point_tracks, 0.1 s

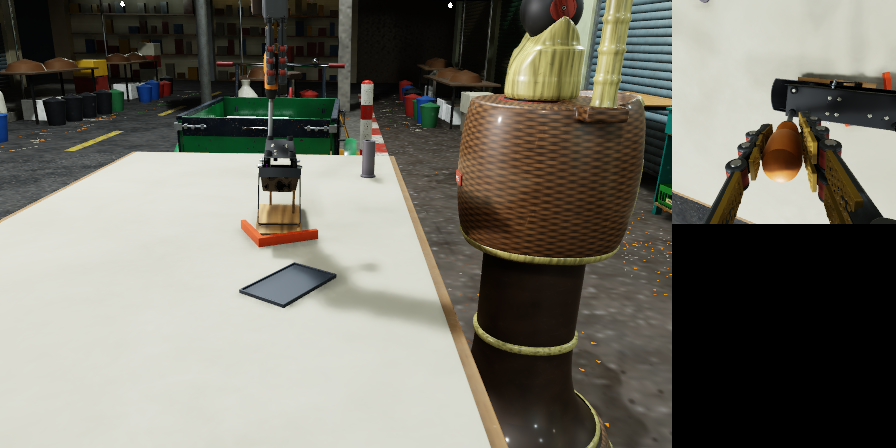R -138 -346 1256, -3 85 53, 21 52 -83, 36. Base. Camera 400, 1 -95 -31
0: (272.9, 15.9, 1.193)
1: (273.0, 67.6, 1.279)
2: (275.9, 74.8, 1.232)
base: (0.000, 0.000, 0.000)

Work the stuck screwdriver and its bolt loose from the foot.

0: (273.9, 18.6, 1.192)
1: (274.5, 71.3, 1.271)
2: (276.6, 76.3, 1.239)
